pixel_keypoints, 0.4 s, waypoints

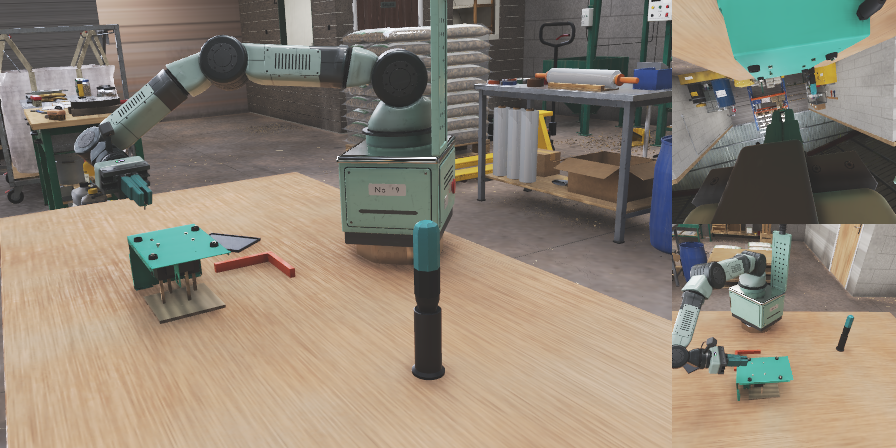R -366 -52 1210, 62 47 -63, 78 -22 59, 5. Camera 479, -5 -96 -29

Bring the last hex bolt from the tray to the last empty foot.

R282453505289480488306474488
